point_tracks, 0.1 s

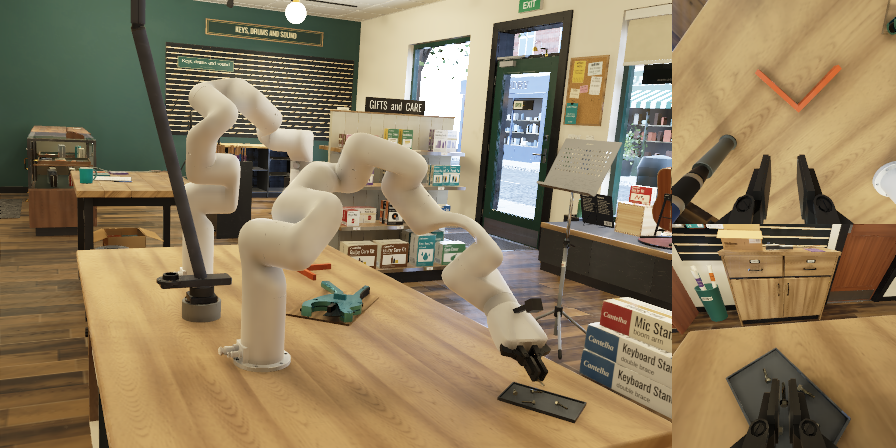R 400 288 1243, 20 61 -77, -96 -3 -27, 8. L -127 -42 2152, -5 98 17, -33 14 -93, 26. Camera 1293, 6 -98 -17
0: (509.1, 322.6, 1.335)
1: (540.1, 366.0, 1.246)
2: (527.8, 366.5, 1.239)
10: (299.8, 176.5, 2.131)
11: (295.8, 211.8, 2.130)
12: (301.0, 210.1, 2.173)

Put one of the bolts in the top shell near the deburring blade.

0: (498.1, 307.1, 1.349)
1: (526.6, 351.0, 1.265)
2: (516.3, 350.1, 1.255)
